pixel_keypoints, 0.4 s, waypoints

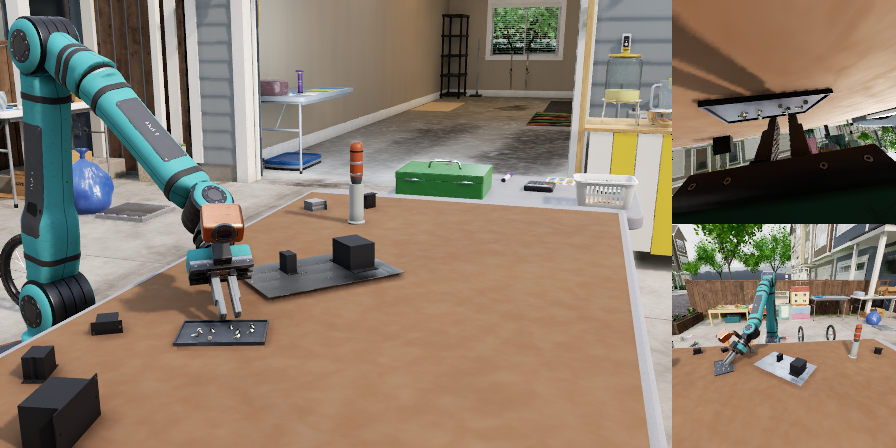R -181 146 1213, 27 77 -58, 94 -9 33, 14. Camera 475, 0 -97 -25

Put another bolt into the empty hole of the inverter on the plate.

R382557505385642503404637503
